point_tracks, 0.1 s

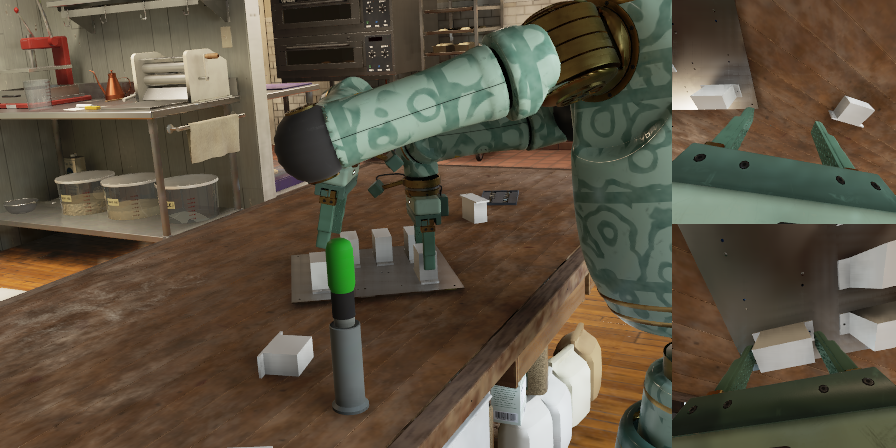R 167 60 1441, 7 96 26, -6 -25 97, 81. L -10 14 1253, -14 95 29, -21 25 -94, 81. Base. Camera 476, -7 -97 -25
0: (421.3, 192.5, 1.410)
1: (428.9, 263.0, 1.392)
2: (419.7, 247.3, 1.490)
10: (339.3, 160.3, 1.219)
11: (321.6, 240.3, 1.206)
12: (335.1, 223.9, 1.301)
base: (0.000, 0.000, 0.000)

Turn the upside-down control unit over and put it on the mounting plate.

0: (420.7, 181.1, 1.405)
1: (428.3, 251.8, 1.387)
2: (419.2, 236.7, 1.485)
10: (339.4, 160.2, 1.219)
11: (321.7, 240.2, 1.206)
12: (335.2, 223.8, 1.301)
